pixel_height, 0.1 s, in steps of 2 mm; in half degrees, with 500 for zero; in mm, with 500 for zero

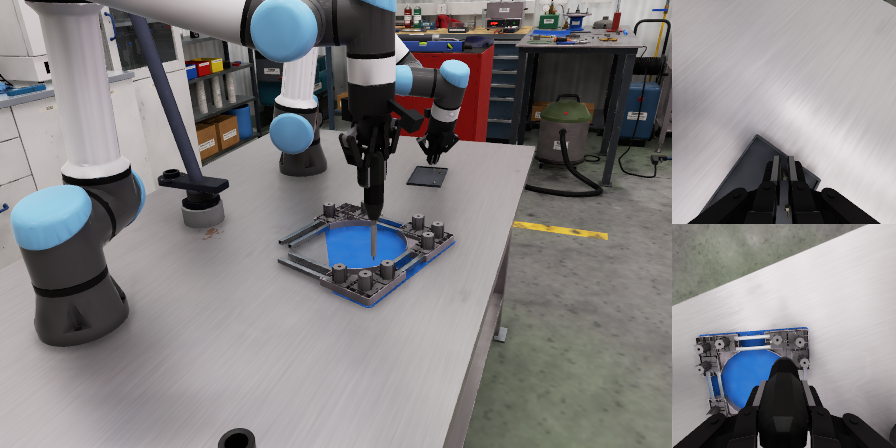R 50 292 816, 0 100 1, -71 1 -71, 34. L 270 479 1433, -10 92 37, 97 0 25, 7. Camera 1283, -2 43 90, 100 4 0

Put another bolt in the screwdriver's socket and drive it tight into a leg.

R374180487499500500491 L432156402500500500501
